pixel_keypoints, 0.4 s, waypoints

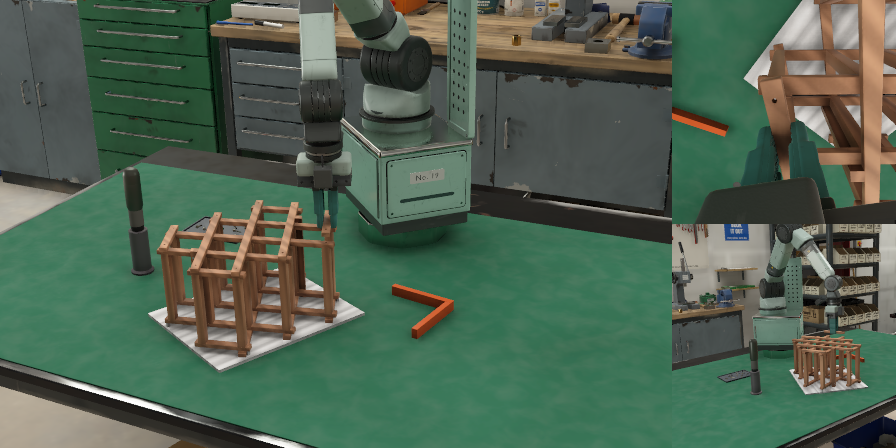R -16 -8 1799, 4 92 40, -100 2 7, 13. Camera 896, -3 -92 -40

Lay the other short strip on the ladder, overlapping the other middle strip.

R487405501495498501485497501
